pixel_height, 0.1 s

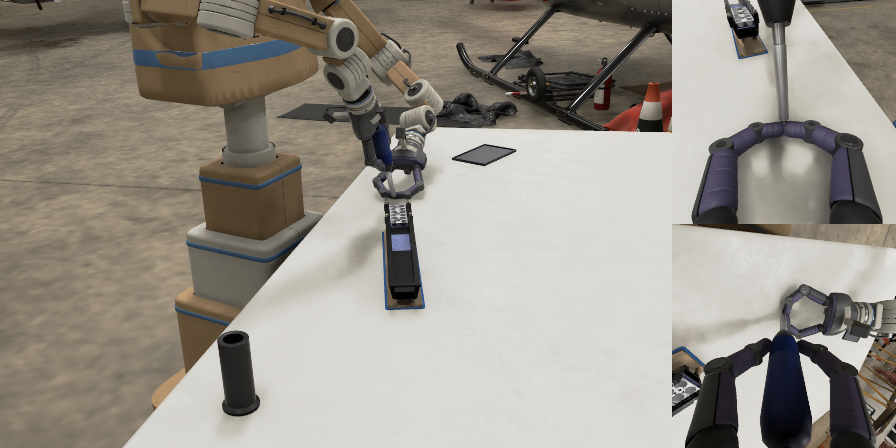R 71 442 1469, 27 85 45, 31 -52 80, 26, tips 0 -21 145, 0 21 146. L 94 552 1524, -31 50 -81, -93 0 36, 0, tips 0 7 130, 0 -6 130. Base. Camera 558, -2 37 93, 100 6 0

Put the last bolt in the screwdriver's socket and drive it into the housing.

R382159110500500500485t500516494i500476490 L393197006500500500500t500499500i500507495 B500500500
